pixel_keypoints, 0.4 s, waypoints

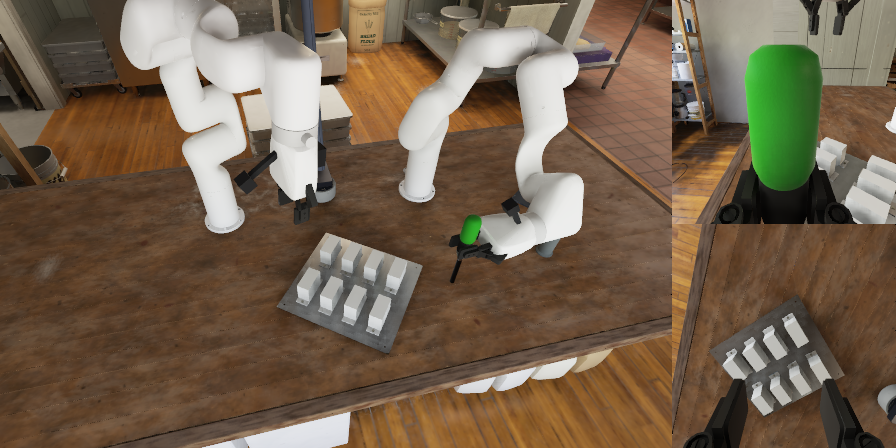R -81 -39 727, -9 73 68, -54 -61 58, 55. L 282 47 826, -96 21 -20, -30 -68 67, 28. Camera 1624, 0 -70 -71

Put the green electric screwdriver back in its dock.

R393393492407489495392457491 L723492514676507497683516521
